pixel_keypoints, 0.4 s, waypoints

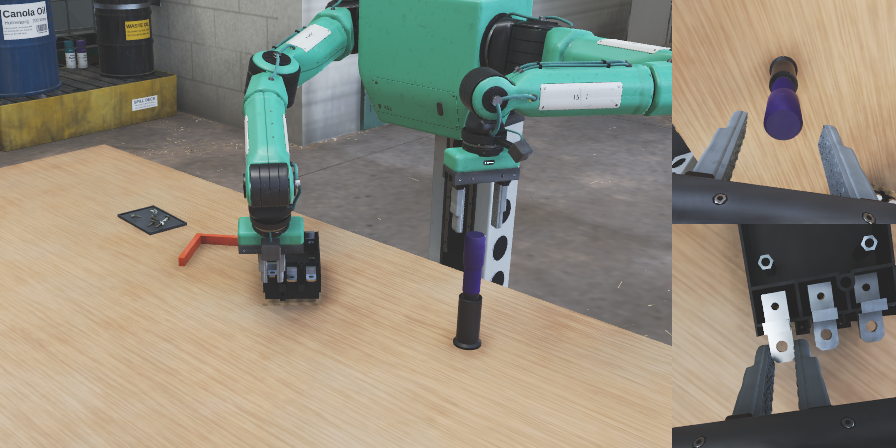R -114 90 1530, -3 74 67, 100 -1 5, 17. L 226 -4 1368, -1 93 37, -96 10 -27, 58. Camera 1479, 1 -93 -37

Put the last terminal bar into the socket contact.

R434507502431579502441580502 L646388500617499500661492500
